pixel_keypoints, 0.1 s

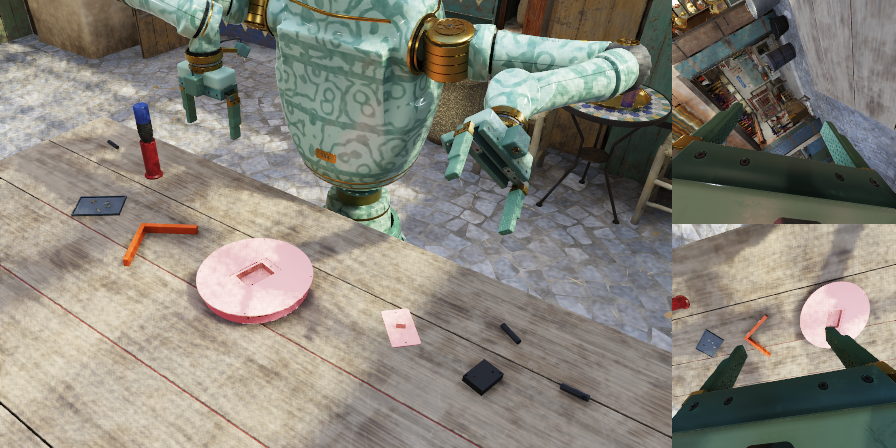R -247 -200 1176, -1 80 60, 82 35 -45, 110. L 196 -34 791, -35 76 -54, 69 60 40, 110. Base. Camera 836, 1 -80 -60

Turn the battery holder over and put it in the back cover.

R370265500 L692379514718512554679463513
